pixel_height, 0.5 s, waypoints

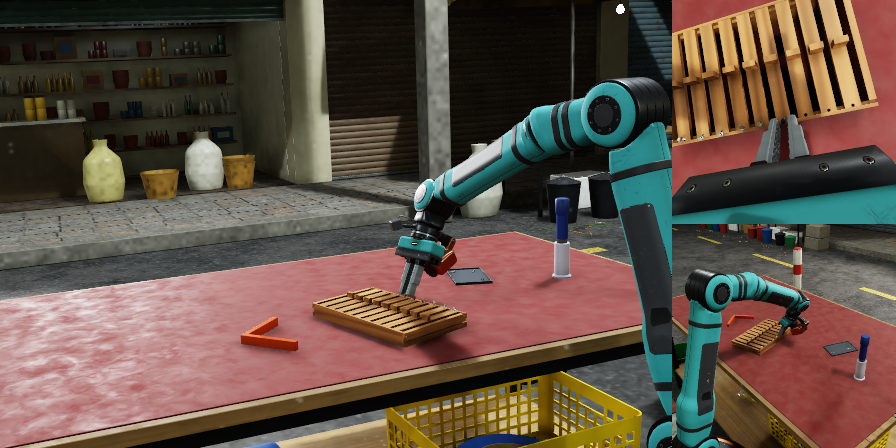R 142 487 1709, -36 89 -29, -62 1 78, 12. Base. Camera 532, -1 19 98, 100 5 0

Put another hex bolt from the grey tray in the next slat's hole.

R421274063495489506500 B500500500
